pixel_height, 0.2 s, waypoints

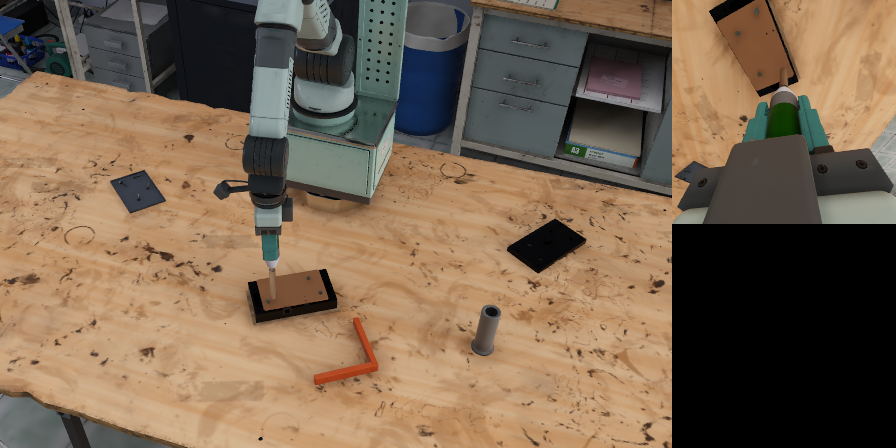R -106 960 1021, 0 100 0, 5 0 -100, 33. Camera 1161, 2 66 75, 100 -3 0

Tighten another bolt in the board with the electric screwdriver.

R267247203501500500467
